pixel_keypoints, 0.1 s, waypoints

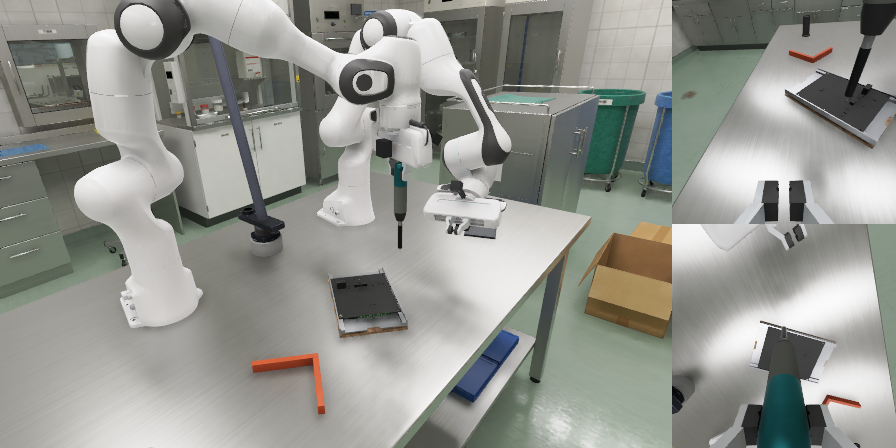R 147 -119 925, 6 91 42, 40 36 -84, 31. L 307 15 1043, -48 72 -51, -80 -13 58, 8. Camera 585, -5 -91 -41

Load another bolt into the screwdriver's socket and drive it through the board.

R548361535546435519549438547 L633448526614499544626500538
